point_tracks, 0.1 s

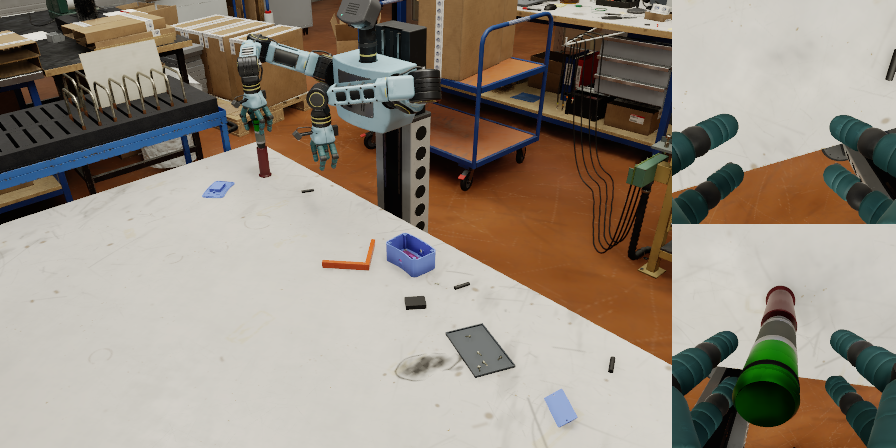R -277 -344 2074, 8 84 53, -73 -31 61, 60, tips 18 -38 131, 19 39 131, -19 38 131, -19 -38 131. L -35 -185 1817, 6 86 51, -29 -47 83, 54, tips 19 35 117, 19 -35 118, -19 -35 117, -19 35 117. Base. Camera 929, -6 -86 -51
0: (251.9, 94.0, 2.011)
1: (264.6, 128.8, 2.050)
2: (249.9, 124.1, 2.099)
3: (0.018, -0.038, 0.131)
4: (0.019, 0.039, 0.131)
5: (-0.019, 0.038, 0.131)
6: (-0.019, -0.038, 0.131)
10: (321.0, 127.5, 1.756)
11: (320.8, 159.3, 1.847)
12: (327.2, 168.4, 1.786)
13: (0.019, 0.035, 0.117)
14: (0.019, -0.035, 0.118)
15: (-0.019, -0.035, 0.117)
16: (-0.019, 0.035, 0.117)
base: (0.000, 0.000, 0.000)

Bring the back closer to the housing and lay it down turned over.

0: (250.3, 81.3, 1.987)
1: (263.2, 116.7, 2.027)
2: (248.4, 112.2, 2.075)
5: (-0.019, 0.039, 0.131)
10: (321.0, 127.6, 1.756)
11: (320.8, 159.4, 1.847)
12: (327.2, 168.5, 1.786)
14: (0.019, -0.035, 0.117)
